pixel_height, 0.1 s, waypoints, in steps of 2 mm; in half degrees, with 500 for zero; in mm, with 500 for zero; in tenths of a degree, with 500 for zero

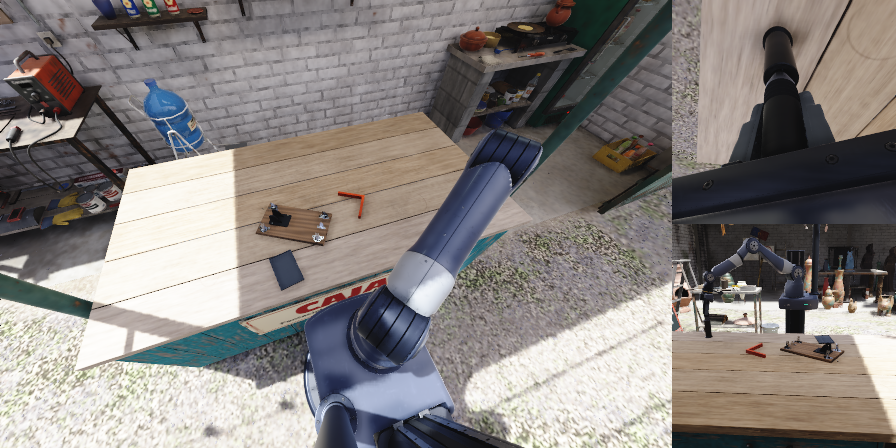R 514 681 595, 12 98 17, -82 0 57, 32. Base. Camera 1604, 0 82 57, 100 0 0

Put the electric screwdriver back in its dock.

R463198460500500500468 B500500500
